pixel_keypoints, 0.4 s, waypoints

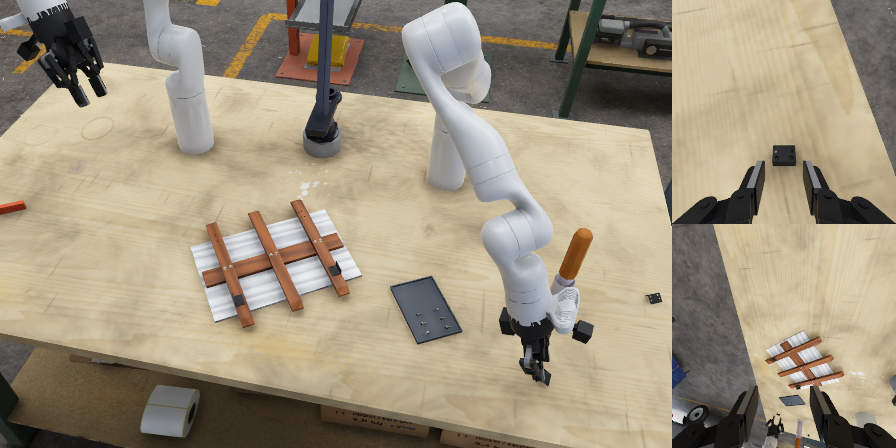R -457 -248 1133, 33 85 41, 25 -50 83, 51. L 371 250 1115, 31 76 57, -42 65 -63, 38. Camera 1014, 0 -70 -71

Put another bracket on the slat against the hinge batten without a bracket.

R220204500 L694648509700732509706695509
